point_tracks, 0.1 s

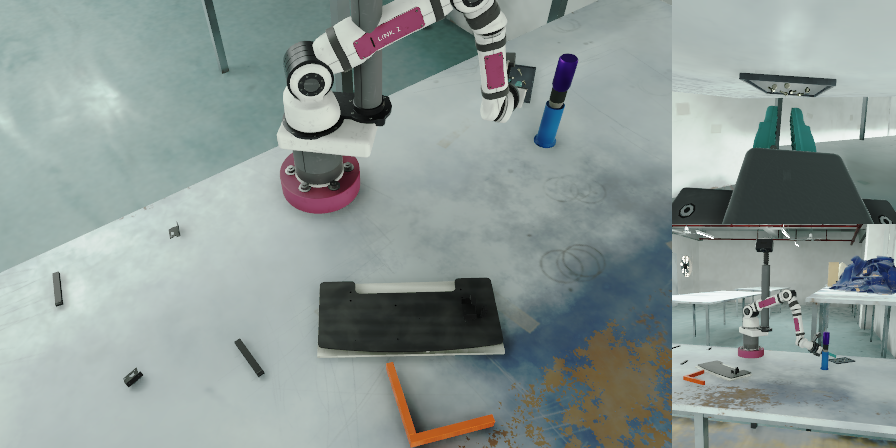R 423 -333 1326, 40 -39 83, -91 -28 31, 13. Camera 857, -6 -65 -76
0: (504.6, 93.7, 1.227)
1: (518.9, 85.2, 1.321)
2: (504.9, 82.4, 1.331)

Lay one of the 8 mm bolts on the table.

0: (502.9, 99.4, 1.237)
1: (517.6, 89.7, 1.330)
2: (503.7, 86.8, 1.340)
